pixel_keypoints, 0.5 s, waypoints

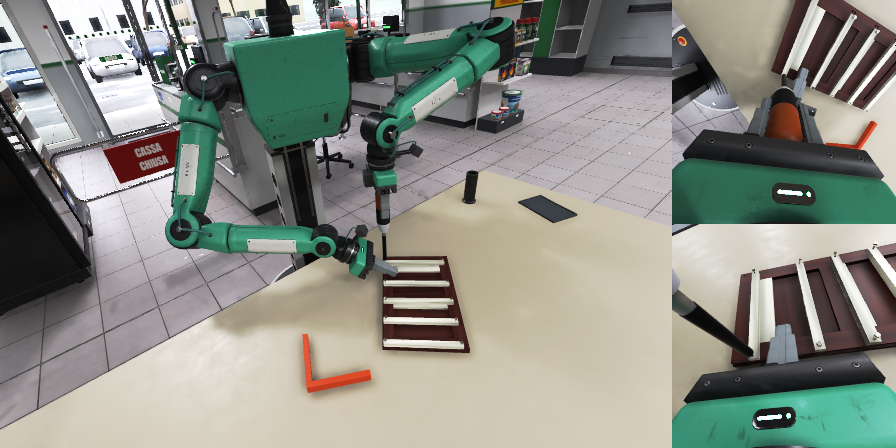R 156 130 904, 90 41 16, -11 56 -82, 0. L 122 -37 849, 11 84 54, 10 53 -84, 36. Base. Camera 643, -11 -83 -55

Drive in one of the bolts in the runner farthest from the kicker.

R515551512552575516552582516 L544413499548484504543471494 B500500500
